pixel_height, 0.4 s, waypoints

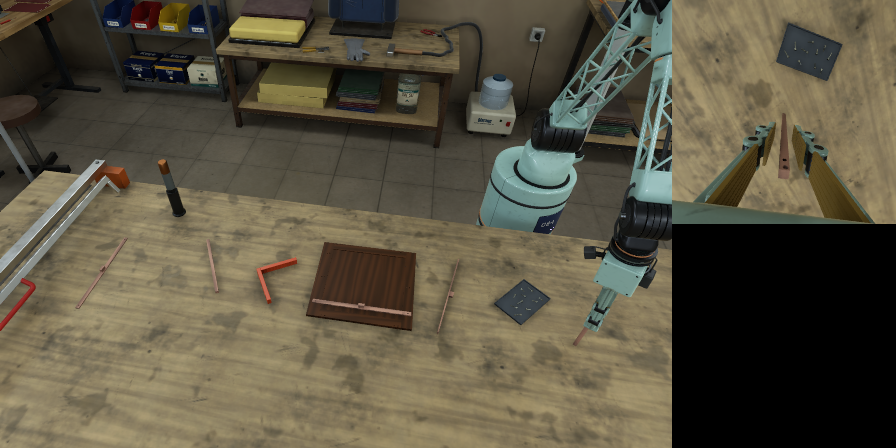R 668 981 653, 7 100 -4, 65 -1 76, 34. Base. Camera 1120, 0 70 71, 100 0 0

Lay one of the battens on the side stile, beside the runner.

R600320133534499541500
